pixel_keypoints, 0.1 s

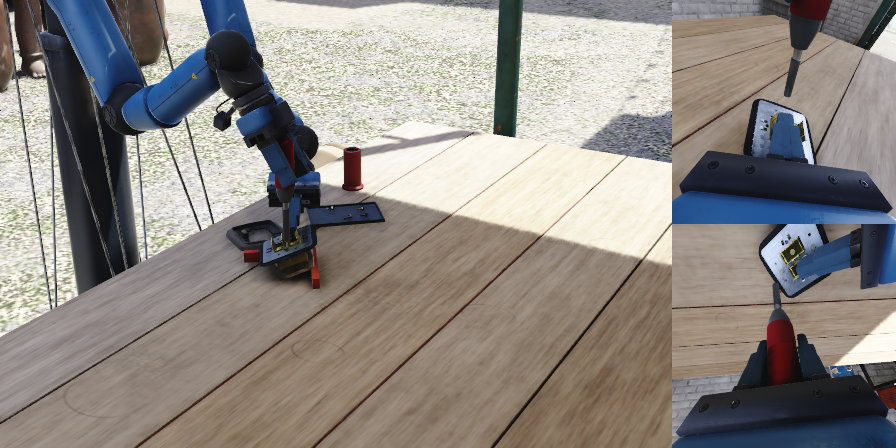R -70 -83 1561, 47 87 16, 39 -37 84, 38. L -81 7 1669, -4 73 -68, -100 -1 5, 0. Base. Camera 740, -2 -92 -39

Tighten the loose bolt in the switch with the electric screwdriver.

R420325490449428493461415488 L458426497437498499470497497 B500500500
